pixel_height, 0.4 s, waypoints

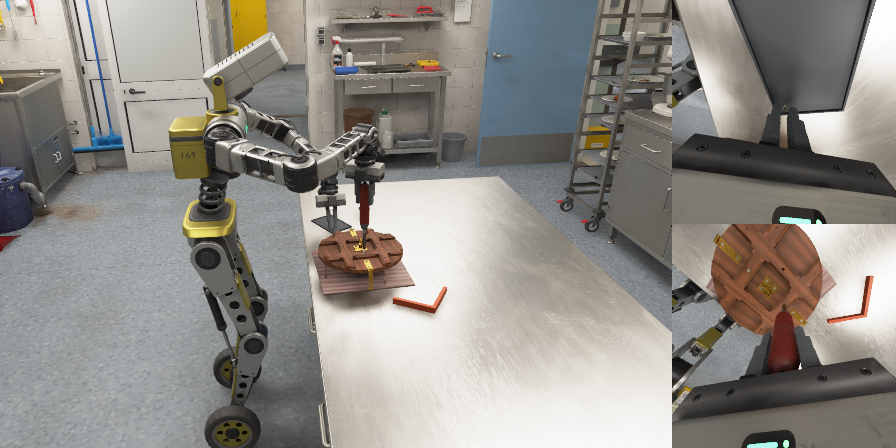R 79 652 1578, 0 100 0, 92 0 -40, 31. L -26 901 1930, 8 93 -36, 98 0 20, 11. Base. Camera 926, -1 42 91, 100 1 0

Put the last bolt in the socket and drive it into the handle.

R364201269500500500469 L332226018503501501489
